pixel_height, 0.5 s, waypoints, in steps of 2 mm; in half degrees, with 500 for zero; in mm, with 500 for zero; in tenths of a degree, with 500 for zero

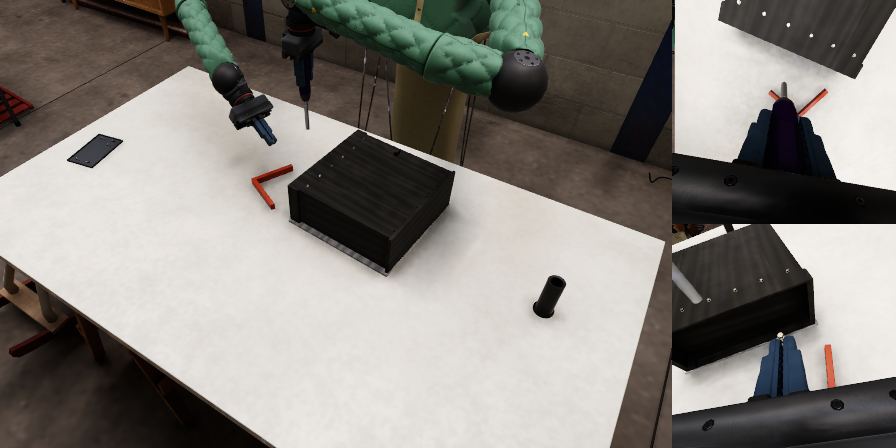R -179 835 1139, 58 50 -64, -75 0 -67, 2. L -79 652 1144, 1 100 1, -48 1 -88, 27. Base. Camera 1758, 0 71 70, 100 0 0

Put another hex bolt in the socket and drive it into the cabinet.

R270139461500500500498 L266083552499500501490 B500500500
